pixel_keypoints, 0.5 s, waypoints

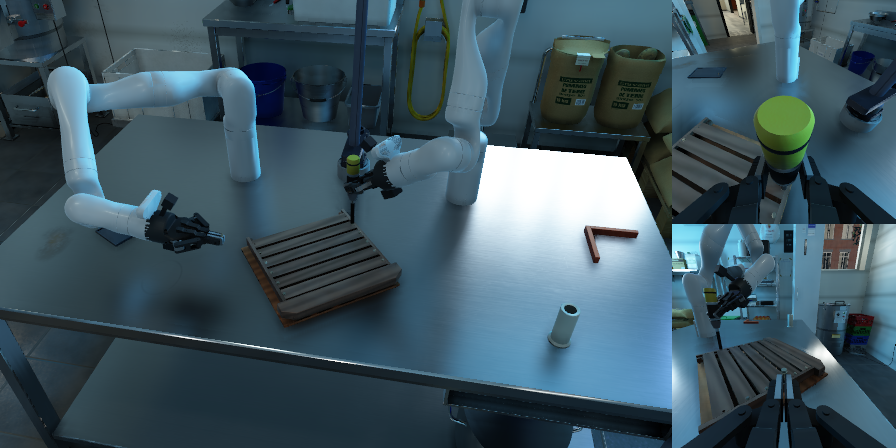R -282 32 1247, 98 20 -8, -19 61 -77, 2. L 51 -101 1343, -61 13 79, 66 -47 59, 31. Camera 914, 0 -79 -61

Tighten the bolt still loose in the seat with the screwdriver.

R328504500378516498376523502 L552428503522440496517445510
